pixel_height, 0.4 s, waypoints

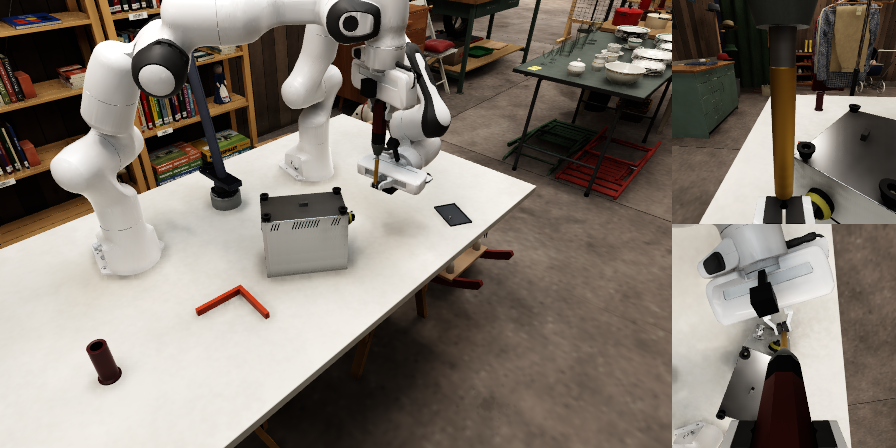R 109 408 1032, 0 100 0, 55 1 -83, 34. L 113 616 1040, -63 6 -77, -77 0 63, 2. Camera 847, 0 58 81, 100 0 0

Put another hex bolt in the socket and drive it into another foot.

R380110438500500499490 L377183232500500500516
